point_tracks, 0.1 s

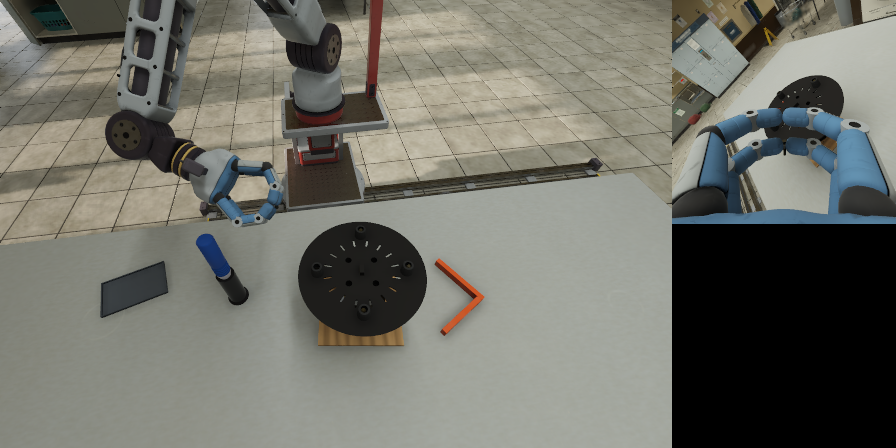R -100 -27 520, 88 46 5, -46 89 -1, 0, tips 18 -9 129, 18 7 129, -18 9 130, -18 -9 130. Base. Camera 672, -3 -62 -78
0: (213.0, 173.7, 0.514)
1: (279.3, 201.8, 0.520)
2: (273.9, 212.2, 0.520)
3: (0.018, -0.009, 0.129)
4: (0.018, 0.007, 0.129)
5: (-0.018, 0.009, 0.130)
6: (-0.018, -0.009, 0.130)
base: (0.000, 0.000, 0.000)

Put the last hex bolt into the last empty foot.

0: (238.8, 184.3, 0.523)
1: (302.9, 210.5, 0.513)
2: (297.1, 220.6, 0.508)
3: (0.018, -0.008, 0.129)
4: (0.018, 0.006, 0.128)
5: (-0.018, 0.006, 0.128)
6: (-0.018, -0.006, 0.128)
